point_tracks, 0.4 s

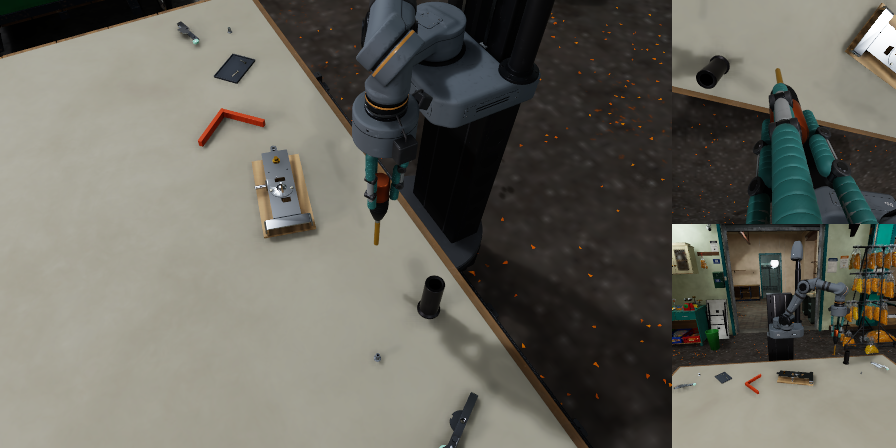R 78 -57 962, 2 59 81, -100 -4 5, 36. Base. Camera 1025, -2 -59 -81
0: (382.2, 143.3, 0.865)
1: (394.3, 191.8, 0.960)
2: (362.9, 190.6, 0.963)
base: (0.000, 0.000, 0.000)

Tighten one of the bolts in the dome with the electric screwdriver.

0: (337.3, 123.0, 0.909)
1: (350.0, 170.9, 1.005)
2: (326.4, 170.0, 1.007)
